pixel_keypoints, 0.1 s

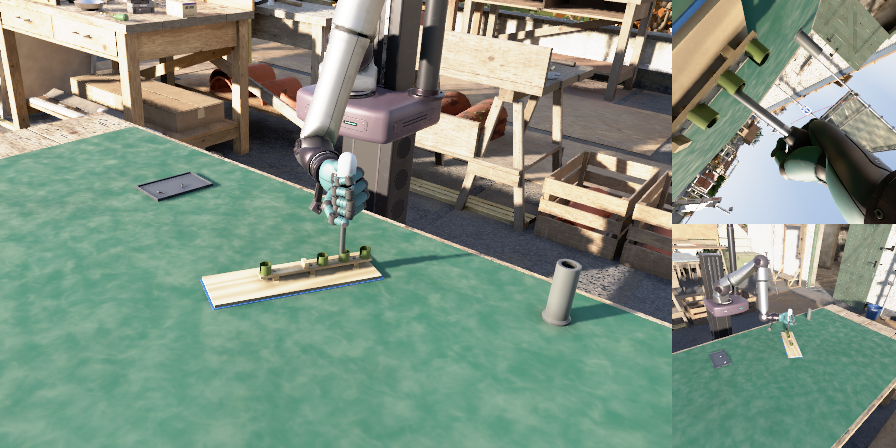R -6 -16 1064, -33 44 -84, 94 23 -25, 0, tips 35 65 102, 20 39 67, 6 37 67, -10 32 64, -22 31 61. Base. Camera 604, 5 -89 -44

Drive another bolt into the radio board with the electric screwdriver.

R517446503490485503501489503t499504498i501508489m501508489r500510491l500509488 B500500500
